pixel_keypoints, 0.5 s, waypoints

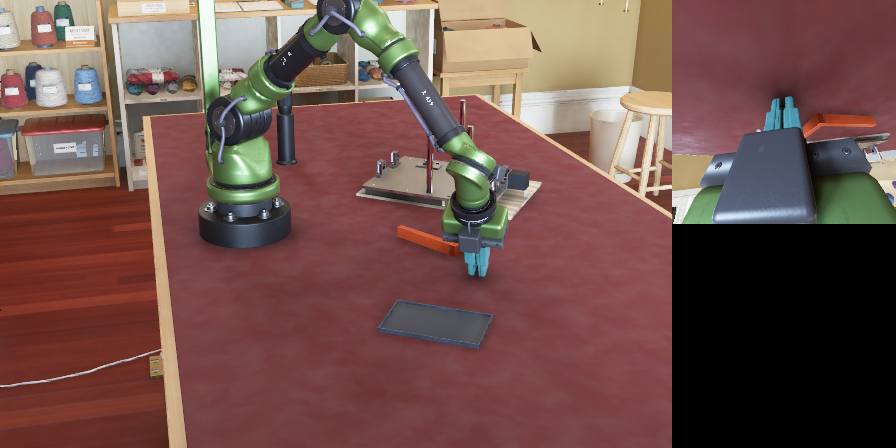R 232 67 1447, 16 69 70, -93 -12 34, 6. Camera 617, -1 -93 -37

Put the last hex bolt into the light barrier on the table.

R636484501649562500630558501
